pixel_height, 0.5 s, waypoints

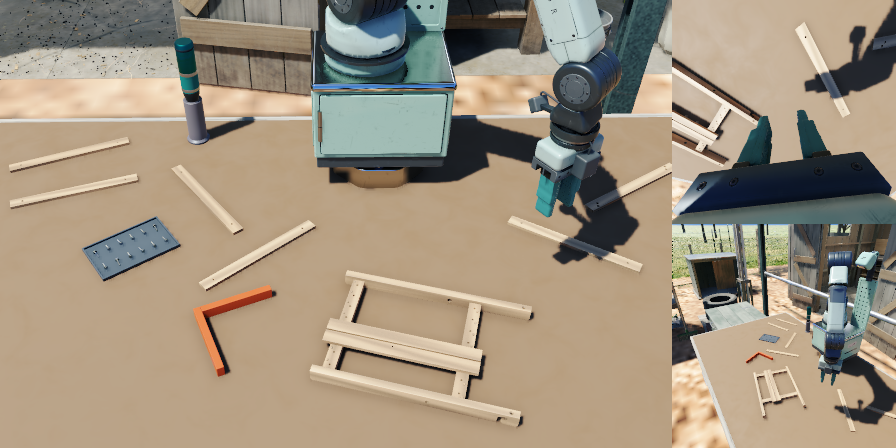R 345 751 882, 0 100 0, 83 0 55, 36. Camera 915, 0 67 74, 100 0 0

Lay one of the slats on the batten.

R567224037500451500500
